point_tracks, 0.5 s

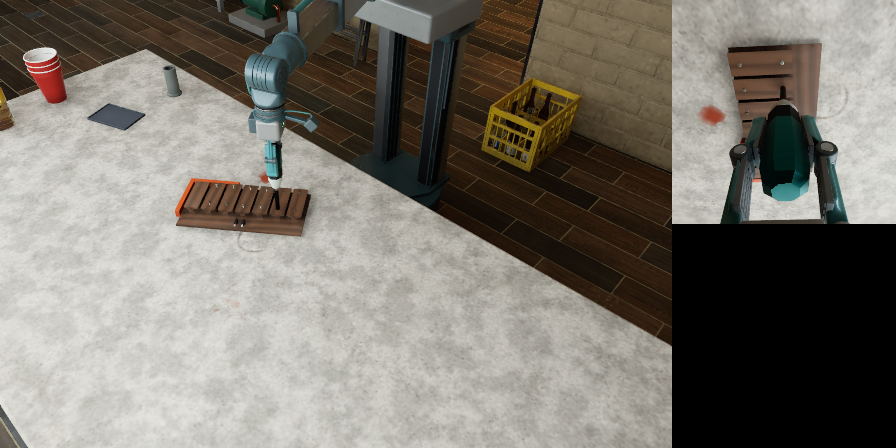R -142 -137 1289, -1 75 66, -13 66 -74, 33. Base. Camera 936, 0 -73 -68
0: (269.8, 118.2, 1.210)
1: (275.8, 157.0, 1.309)
2: (271.0, 170.4, 1.269)
base: (0.000, 0.000, 0.000)

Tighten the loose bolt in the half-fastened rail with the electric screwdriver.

0: (269.9, 122.5, 1.216)
1: (275.3, 162.9, 1.309)
2: (272.2, 171.8, 1.283)
